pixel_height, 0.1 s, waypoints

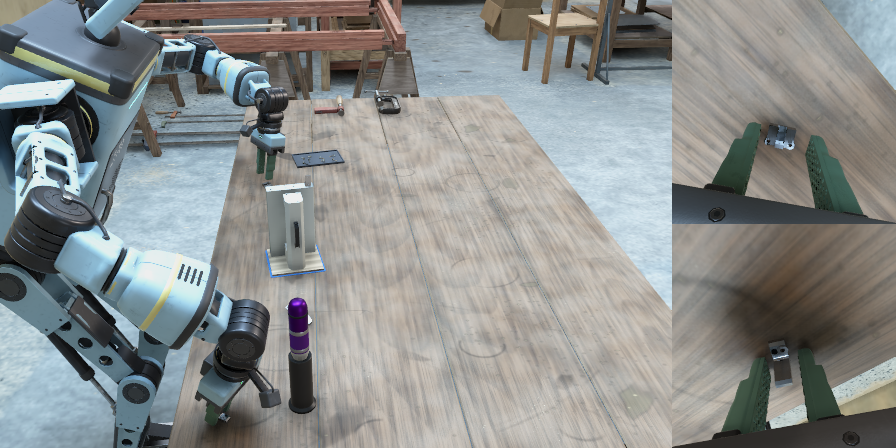R -207 815 817, -31 94 16, -45 0 -89, 25. L -210 785 1703, -14 99 -10, -57 0 82, 40. Base. Camera 831, -1 49 87, 100 1 0

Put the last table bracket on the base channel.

R217409017500500500475 L264171047499500500500 B500500500
